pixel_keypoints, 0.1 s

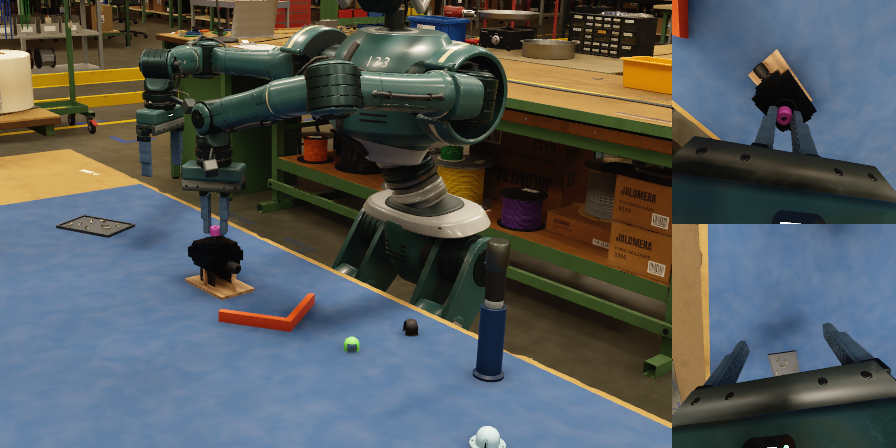R -363 -124 1852, -2 95 30, -37 27 -89, 104. L -226 5 1660, -1 96 29, -99 -6 15, 21. Base. Camera 1377, 2 -95 -30

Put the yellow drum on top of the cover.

L378411500374503500384504502 B500500500
